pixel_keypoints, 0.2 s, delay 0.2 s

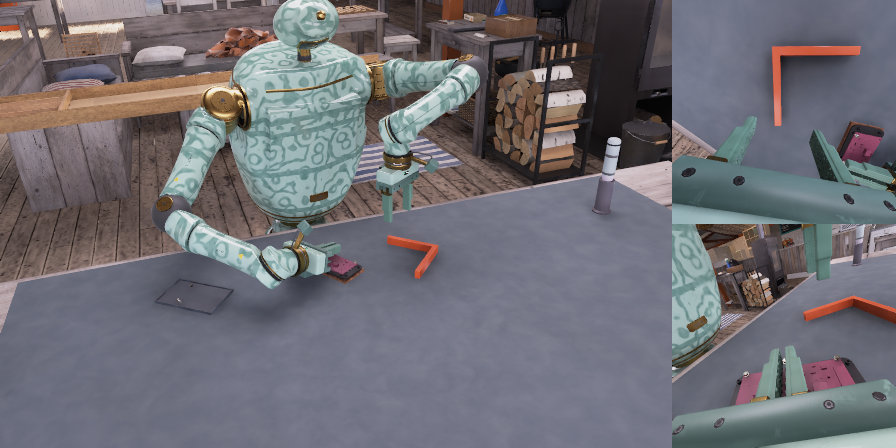R -6 58 1390, 64 -17 75, 77 26 -59, 6. L 151 -32 1413, 5 88 47, -65 38 -65, 68. Base. Camera 1503, -5 -88 -47

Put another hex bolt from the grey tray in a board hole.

R463551501493534499500538502 L560411500549490498571468502 B500500500
